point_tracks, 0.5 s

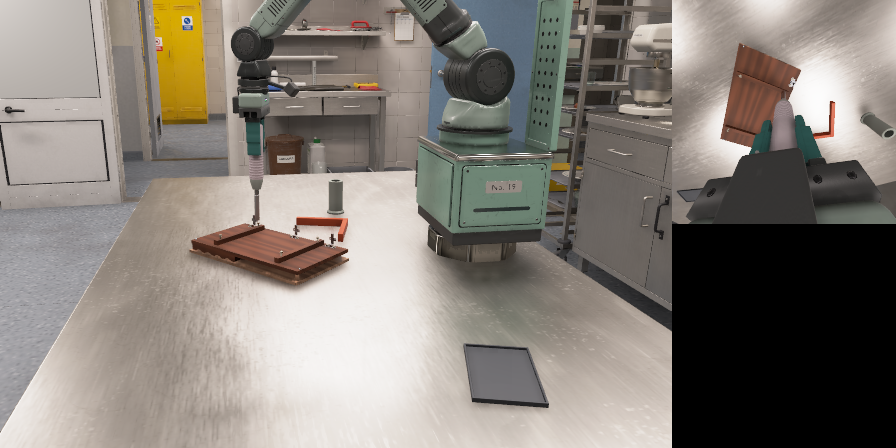R -179 -169 1324, -1 96 29, 8 -29 95, 32. Camera 443, 0 -96 -29
0: (253.3, 92.7, 1.289)
1: (252.6, 149.4, 1.300)
2: (257.5, 145.5, 1.349)

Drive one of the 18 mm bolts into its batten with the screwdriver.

0: (255.0, 94.2, 1.291)
1: (255.8, 149.6, 1.316)
2: (257.6, 148.1, 1.335)
